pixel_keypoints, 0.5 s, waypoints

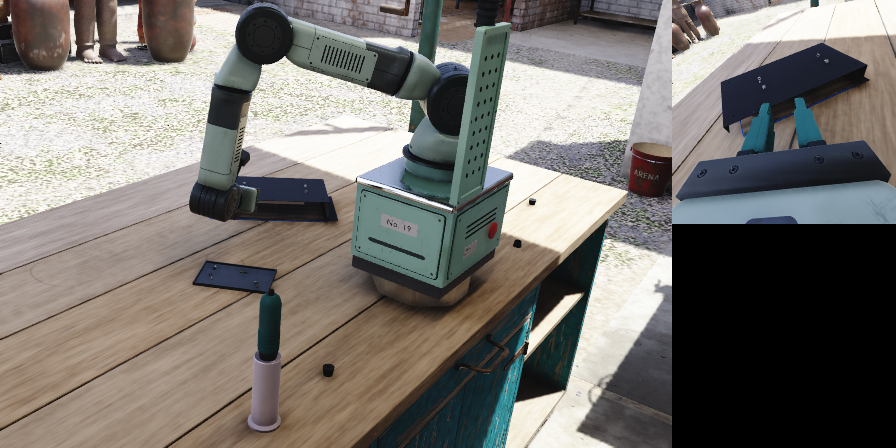R -195 -64 1660, 17 -8 98, 97 18 -16, 29. Camera 1478, 8 -91 -40

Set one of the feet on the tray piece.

R397474400407510402429520395
